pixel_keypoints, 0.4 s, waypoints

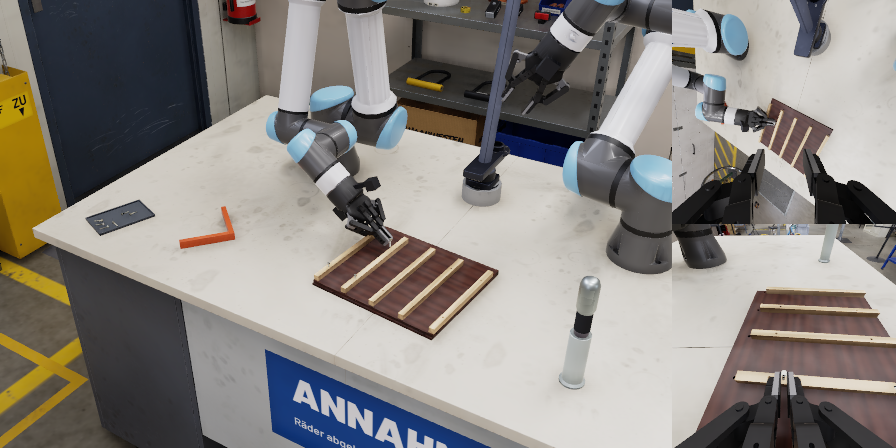R 105 23 1768, 66 75 -4, -55 46 -70, 6. L 379 -261 1592, -46 66 60, 84 55 4, 42. Camera 1026, -2 -84 -54

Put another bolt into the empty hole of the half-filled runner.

R515453506551508505547513508 L717243500
